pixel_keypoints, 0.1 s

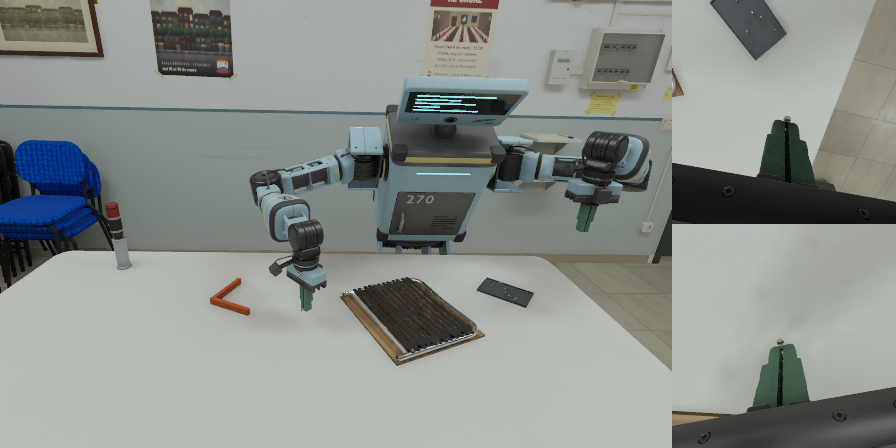R -80 219 1042, -2 92 39, -68 -30 67, 2. L 645 7 1011, -2 92 38, 100 1 3, 2. Base. Camera 654, 2 -92 -38

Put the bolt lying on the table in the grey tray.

R469550491471611494468608489 L757436500747502500742502500 B500500500
